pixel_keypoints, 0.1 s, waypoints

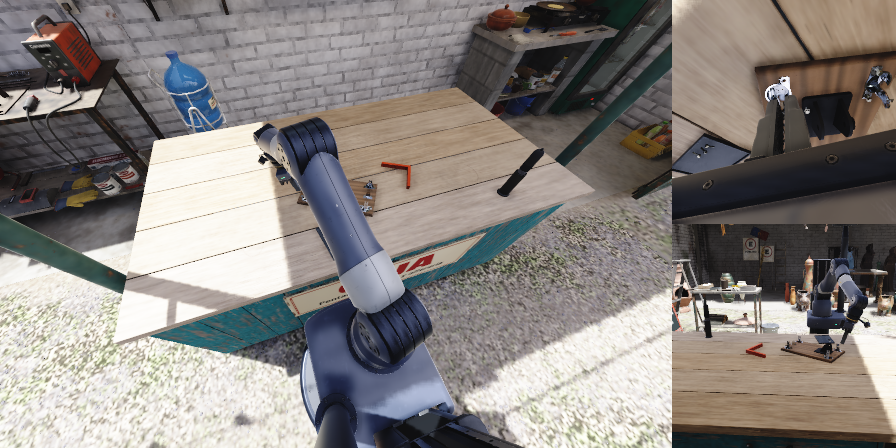R -148 -145 872, 29 54 79, 1 -83 56, 5. Base. Camera 1469, 0 -57 -82

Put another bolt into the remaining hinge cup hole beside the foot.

R447413512462448515462444507 B500500500
